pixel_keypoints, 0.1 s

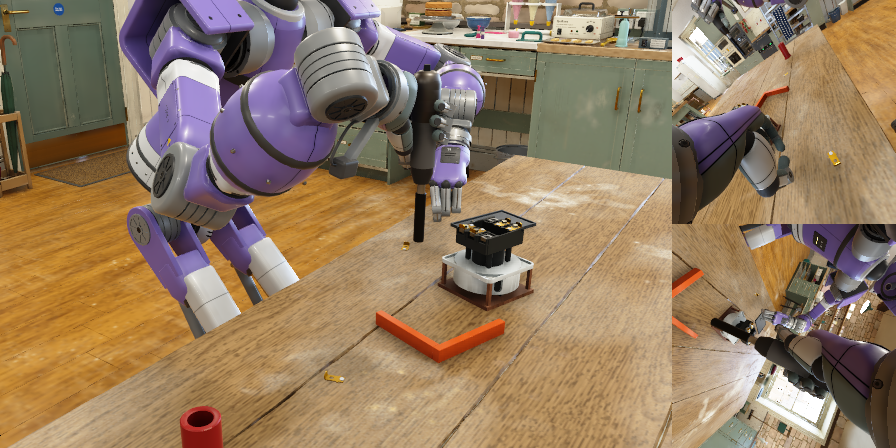R 152 -99 794, 92 27 28, -21 -24 95, 0, tips 64 97 79, 21 34 79, 6 30 68, -11 29 66. L 187 -4 1226, -1 96 29, 20 -28 94, 2, tips 17 -35 106, 18 -59 108, 7 -44 74, -10 -40 66. Base. Camera 1254, 0 -93 -36

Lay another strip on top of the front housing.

R536322498631371499624368499t500499501i500500497m500502497r500502495 L599396505595490504596494508t500499500i500500500m500500500r500500500
